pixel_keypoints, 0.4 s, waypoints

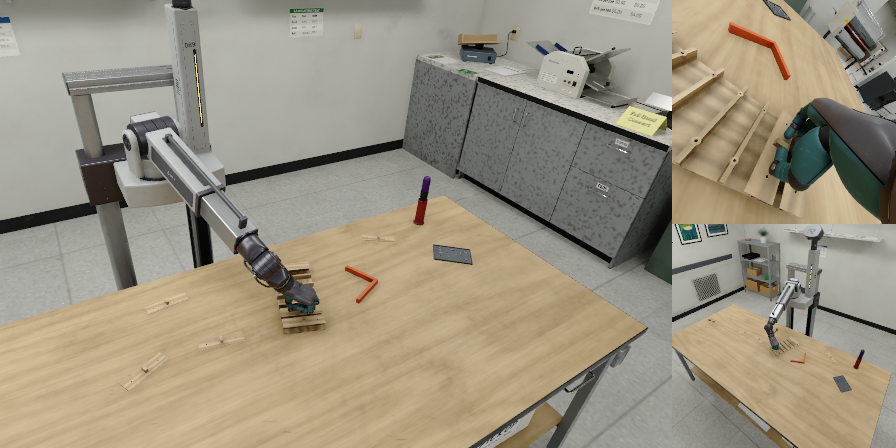R -107 275 1439, -9 83 54, 98 -2 19, 2, tips 18 32 104, 18 63 105, 7 36 87, -9 32 78, -18 32 70. Base. Camera 1815, 6 -83 -55

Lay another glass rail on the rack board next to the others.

R467581496460625495470624496t500500500i501500500m500500500r500500500l500500499 B500500500
